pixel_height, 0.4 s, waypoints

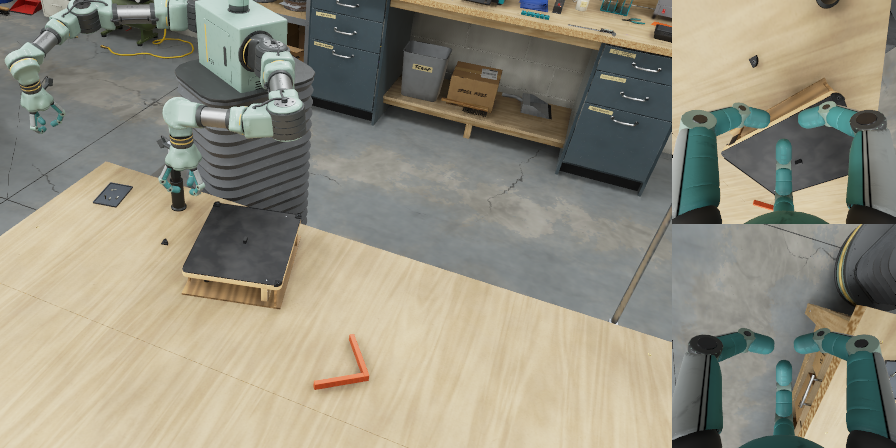R -866 1037 1755, 3 98 18, 79 9 -61, 24, tips 0 -20 133, 18 10 133, -17 10 132. L -336 986 1376, 1 100 0, 17 0 99, 33, tips 0 25 133, 21 -12 133, -21 -12 132. Base. Camera 1162, 5 61 79, 100 -8 0

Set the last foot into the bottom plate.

R047126126501500501501t500500500i500500500m500500500 L187192173501500501501t500500500i500500500m500500500 B499502501
